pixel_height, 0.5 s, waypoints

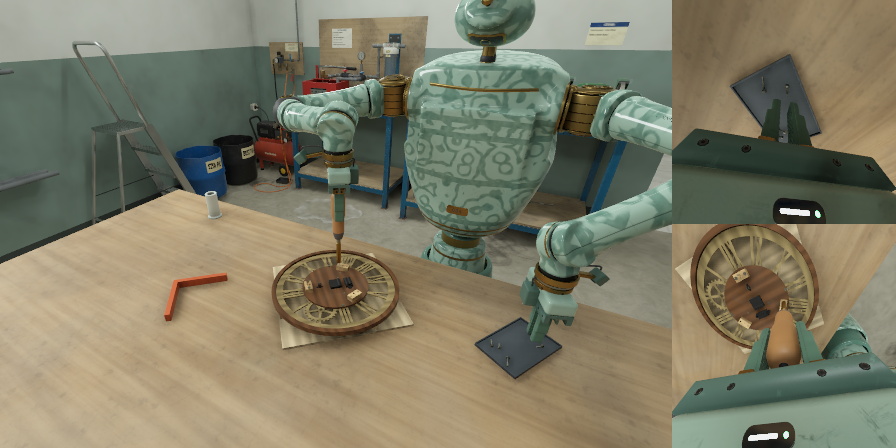R 1 381 746, 0 100 1, -4 -1 100, 34. L 393 535 509, 0 100 -1, -16 -1 -99, 12. Base. Camera 578, -1 49 87, 100 1 0

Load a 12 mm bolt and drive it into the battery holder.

R338213193500500500490 L534331042 B500500500
